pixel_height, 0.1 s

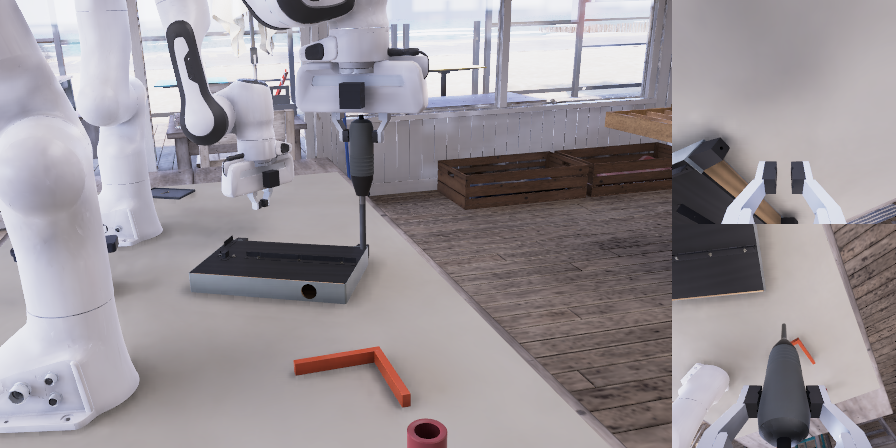R 33 164 948, 0 100 0, 94 0 -34, 38. L -192 399 1412, 0 100 -2, 65 1 76, 12. Camera 486, -1 31 95, 100 4 0

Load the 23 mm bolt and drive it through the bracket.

R361132323500500500462 L264198085500468500500
